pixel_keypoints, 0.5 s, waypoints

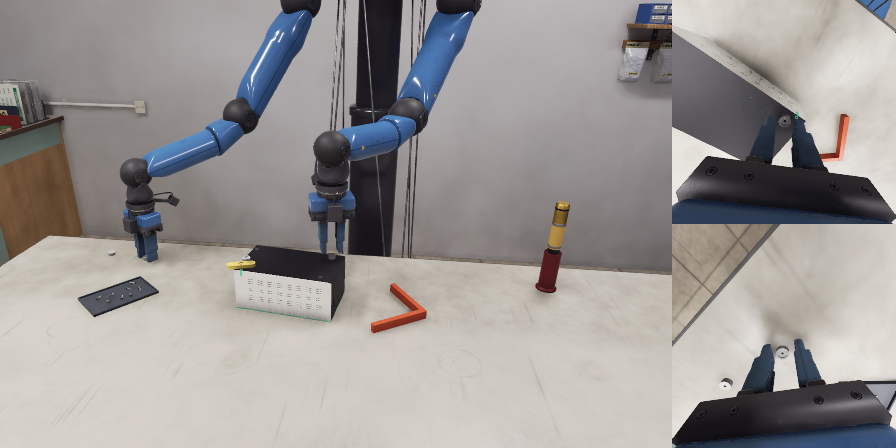R -498 80 1308, -3 92 39, 81 25 -54, 30. L -10 50 1111, -1 92 40, 98 -7 17, 26. Base. Camera 609, 1 -92 -39

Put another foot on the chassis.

R306481500307540498317547501 L495457500 B500500500
